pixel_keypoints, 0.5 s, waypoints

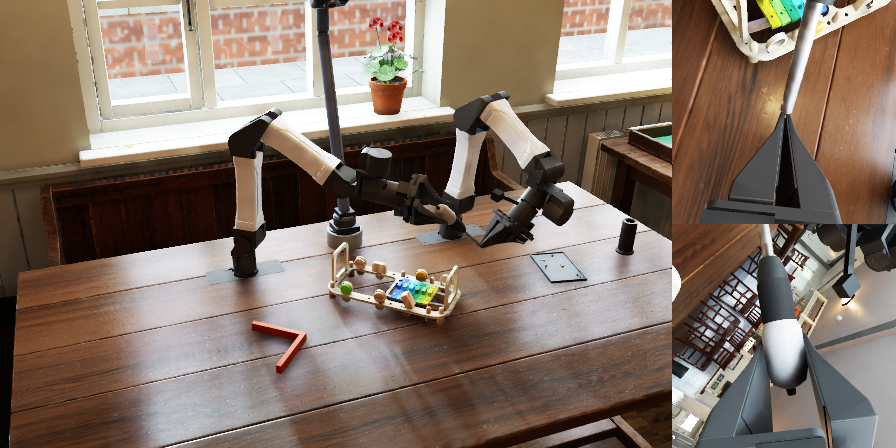R 253 -21 1706, 95 24 -20, 30 -88 36, 34. L 362 48 1805, -59 79 16, -42 -47 78, 2. Camera 952, -1 -90 -44

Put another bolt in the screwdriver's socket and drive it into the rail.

R558467500604497502609473500 L676471502642525500647530503
